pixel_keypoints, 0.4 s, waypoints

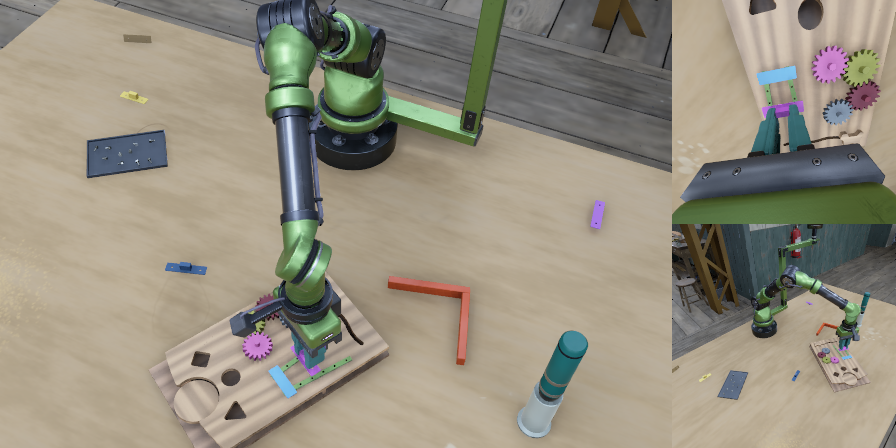R -38 182 1040, 0 63 78, -57 -63 52, 17. Camera 993, 0 -63 -78

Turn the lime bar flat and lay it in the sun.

R462633502469707506462692497
